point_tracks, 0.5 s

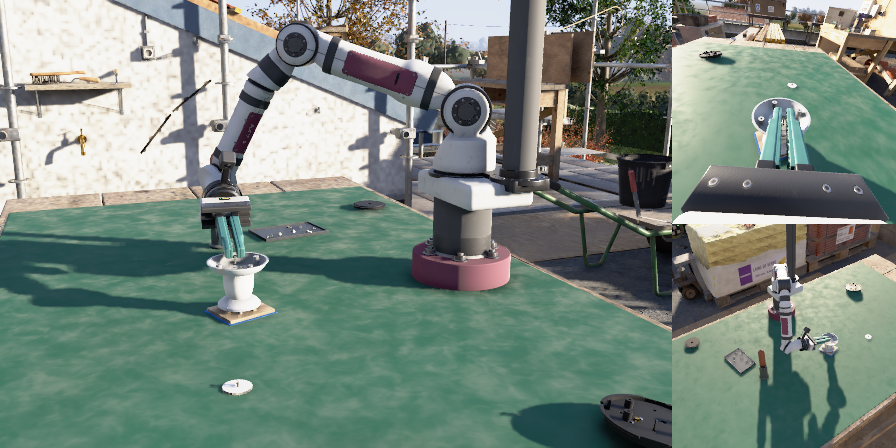R -155 39 1078, 24 50 -83, -97 6 -25, 6. Camera 391, -1 -97 -24
0: (224.2, 210.7, 1.178)
1: (241.6, 248.0, 1.081)
2: (224.6, 249.1, 1.075)

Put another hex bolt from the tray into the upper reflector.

0: (223.7, 212.2, 1.178)
1: (238.6, 249.6, 1.080)
2: (225.5, 250.4, 1.075)
